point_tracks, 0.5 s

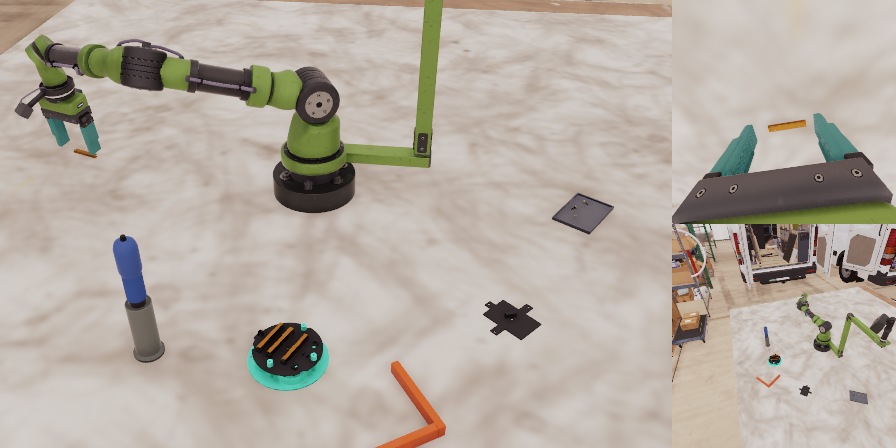R -572 -180 1522, 6 75 66, -90 -25 35, 80. Camera 787, 0 -81 -59
0: (59.8, 94.9, 1.442)
1: (94.7, 146.6, 1.504)
2: (60.2, 137.4, 1.539)

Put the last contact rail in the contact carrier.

0: (60.3, 97.0, 1.446)
1: (93.6, 148.4, 1.509)
2: (61.3, 139.6, 1.542)
